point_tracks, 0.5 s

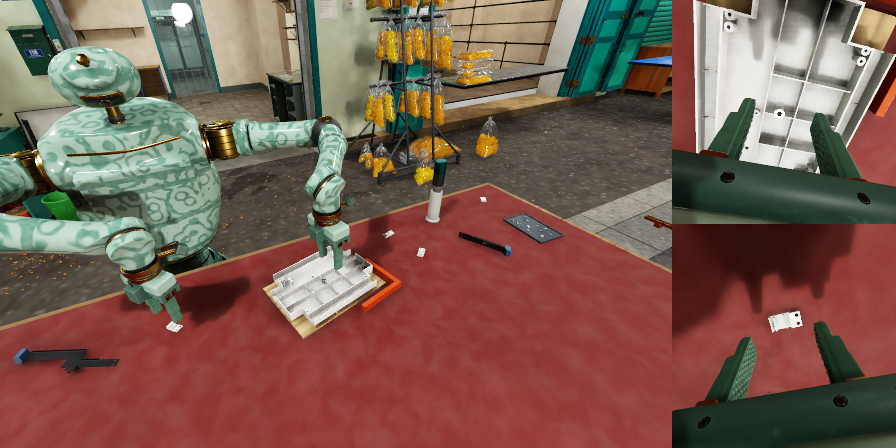R -394 204 704, 5 83 56, 91 19 -36, 56. L -14 90 791, 5 83 55, 62 41 -67, 54. Base. Camera 598, -5 -83 -55
0: (144.8, 272.8, 0.638)
1: (153.8, 306.2, 0.718)
2: (177.1, 316.0, 0.691)
10: (326.6, 218.7, 0.725)
11: (338.3, 264.5, 0.766)
12: (321.2, 250.7, 0.816)
base: (0.000, 0.000, 0.000)

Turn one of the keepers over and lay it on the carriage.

0: (152.0, 285.8, 0.658)
1: (161.1, 317.4, 0.737)
2: (181.5, 326.2, 0.712)
10: (326.5, 218.8, 0.725)
11: (338.3, 264.5, 0.766)
12: (321.1, 250.7, 0.816)
